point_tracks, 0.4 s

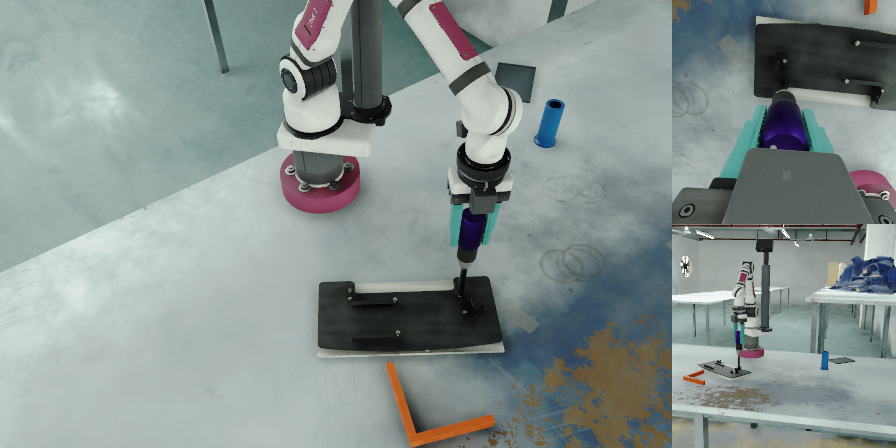R 207 20 861, 7 65 75, -100 6 5, 37. Camera 857, -6 -65 -76
0: (478.1, 181.3, 0.770)
1: (487.2, 235.1, 0.859)
2: (450.3, 237.2, 0.862)

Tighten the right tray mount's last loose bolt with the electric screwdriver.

0: (478.2, 180.8, 0.772)
1: (475.1, 235.9, 0.862)
2: (462.1, 236.6, 0.862)
